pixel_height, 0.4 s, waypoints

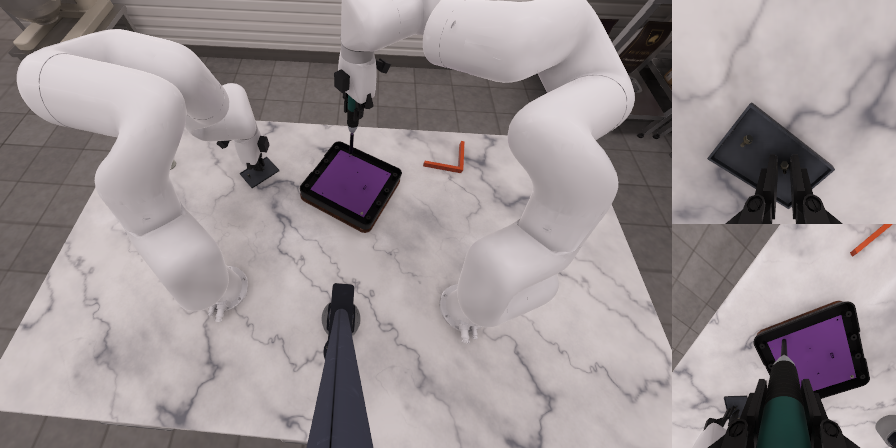R 49 545 625, 0 100 0, 61 -1 -79, 34. L -264 751 598, 0 100 0, 17 0 99, 13. Camera 787, 0 90 44, 100 0 0

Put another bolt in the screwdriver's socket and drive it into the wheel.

R353106244500500500466 L261160049500500500496
